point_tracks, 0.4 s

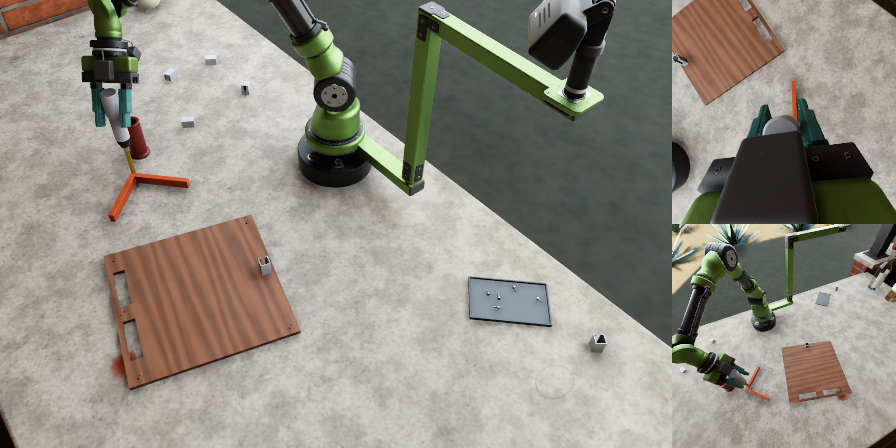R -440 -203 1240, -3 98 22, -100 -3 2, 39. Camera 970, 0 -68 -74
0: (109.0, 57.0, 1.214)
1: (126.9, 120.3, 1.240)
2: (97.2, 119.4, 1.241)

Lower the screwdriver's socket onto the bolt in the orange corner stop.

0: (109.5, 59.6, 1.219)
1: (124.8, 122.5, 1.245)
2: (100.2, 121.8, 1.246)
